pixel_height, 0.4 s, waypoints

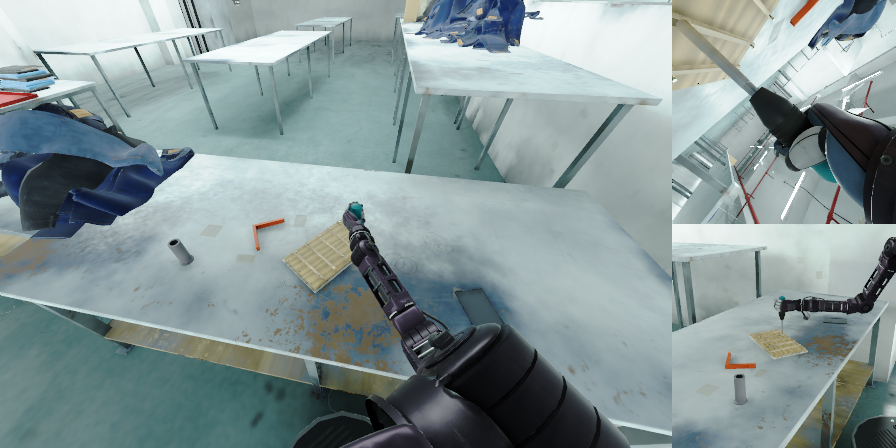R 84 518 591, 51 0 86, -86 6 51, 0, tips 14 37 101, 17 43 103, 4 39 101, -9 38 100, -23 51 92. Base. Head -34 44. Camera 694, 0 70 71, 100 0 0

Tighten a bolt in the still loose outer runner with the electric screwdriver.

R360209177499500500500t504519491i499480489m500500500r500500500l500499500 B500500500
